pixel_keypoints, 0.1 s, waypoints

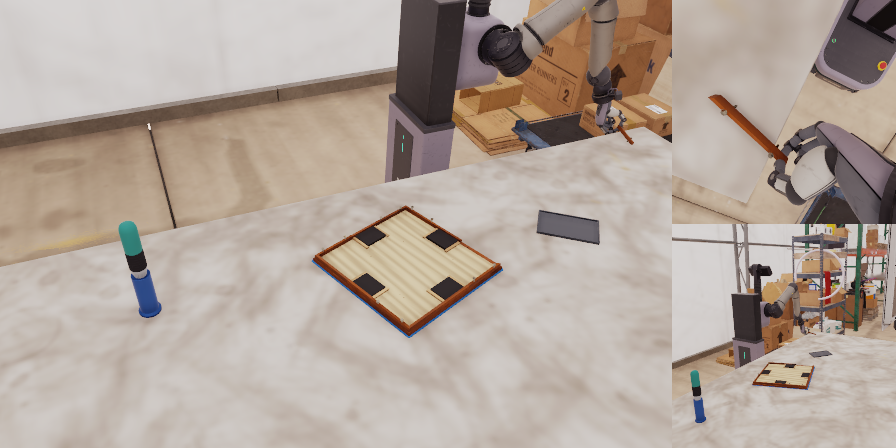R 917 -309 1882, 88 42 20, -45 68 58, 0, tips 15 32 90, 16 49 91, 5 38 53, -8 36 47. Base. Camera 914, 0 -79 -61

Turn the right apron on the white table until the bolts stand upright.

R748340510785350498782358499t502508496i501492495m500500500r500499501 B501500500
